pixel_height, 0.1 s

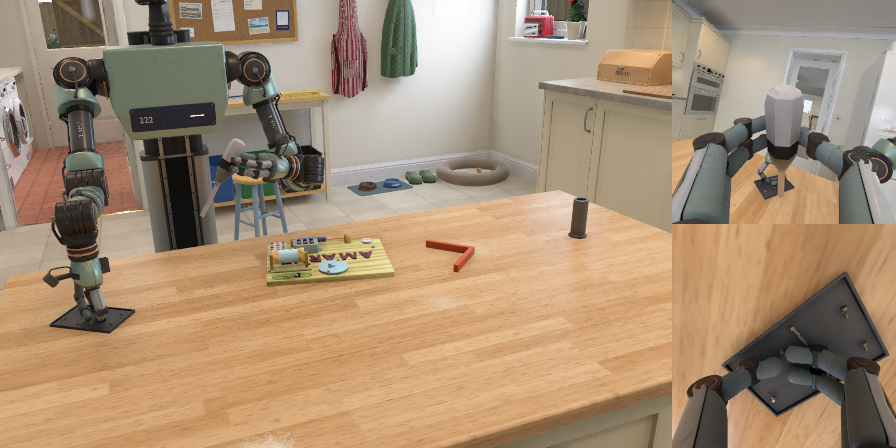R -539 610 1135, 0 100 -1, -66 0 75, 4, tips 0 -11 129, 12 10 131, -12 10 130. L -252 319 1335, -74 -28 -61, -59 -17 79, 27, tips 0 22 144, 12 -23 146, -12 -22 146. Base. Camera 617, -1 34 94, 100 4 0

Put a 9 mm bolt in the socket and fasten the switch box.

R095320005500500500501t500500500i500500500m500500500 L230159299500500500485t500470485i500527489m500526489 B500500500
